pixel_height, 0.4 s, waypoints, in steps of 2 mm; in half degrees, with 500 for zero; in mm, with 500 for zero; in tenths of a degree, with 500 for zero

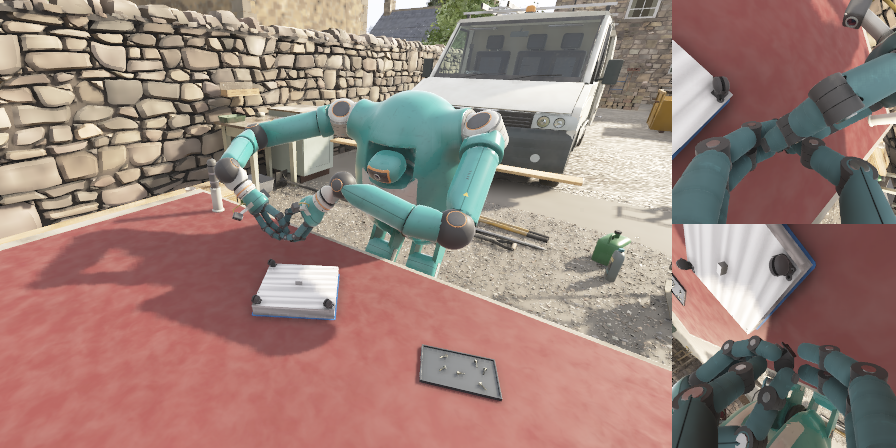R -151 449 891, 66 73 -18, -49 60 63, 28, tips 0 -25 145, 12 21 146, -12 21 147. L -141 447 889, -70 69 19, -38 -58 71, 8, tips 0 13 145, 12 -10 146, -12 -14 146. Base. Camera 1312, 1 43 90, 100 -2 0

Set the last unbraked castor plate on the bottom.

R274222444500500500498t500502500i500500500m500500500 L284231432500500500492t500493497i500502500m500508497
